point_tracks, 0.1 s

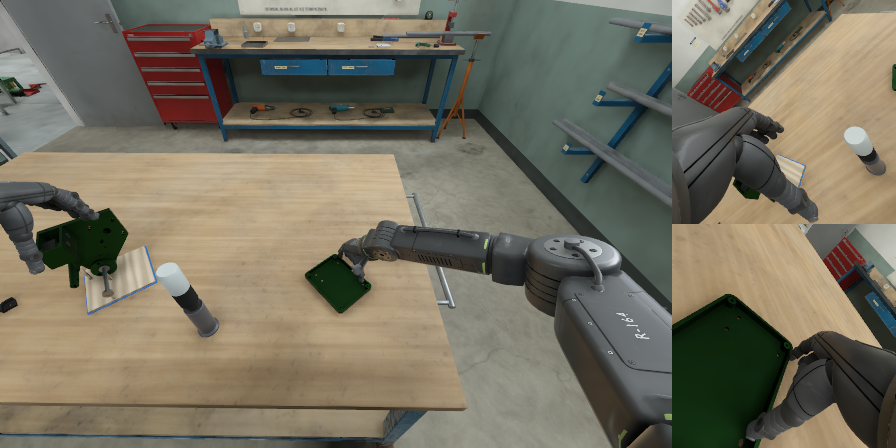R 42 119 735, 0 73 68, -61 -53 58, 58, tips 17 -9 103, 10 88 103, 5 37 62, -8 34 55, -18 32 51. L -381 20 370, 0 72 69, -1 69 -72, 81, tips 13 10 103, 18 -89 104, 3 -90 105, -11 -90 102, -24 -88 86. Base. Camera 609, 0 -72 -69
0: (351.7, 235.5, 0.654)
1: (359.4, 274.8, 0.712)
2: (341.1, 257.1, 0.758)
3: (0.017, -0.009, 0.103)
4: (0.010, 0.088, 0.103)
5: (0.005, 0.037, 0.062)
6: (-0.008, 0.034, 0.055)
7: (-0.018, 0.032, 0.051)
10: (-14.5, 161.5, 0.287)
11: (34.3, 265.8, 0.334)
12: (88.3, 213.1, 0.407)
13: (0.013, 0.010, 0.103)
14: (0.018, -0.089, 0.104)
15: (0.003, -0.090, 0.105)
16: (-0.011, -0.090, 0.102)
17: (-0.024, -0.088, 0.086)
base: (0.000, 0.000, 0.000)

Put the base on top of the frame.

0: (347.5, 233.6, 0.657)
1: (357.7, 270.6, 0.721)
2: (335.7, 256.7, 0.757)
3: (0.009, -0.007, 0.103)
4: (0.016, 0.087, 0.104)
5: (0.005, 0.036, 0.063)
7: (-0.017, 0.032, 0.051)
10: (-14.9, 161.3, 0.287)
11: (34.0, 265.7, 0.334)
12: (88.1, 213.0, 0.407)
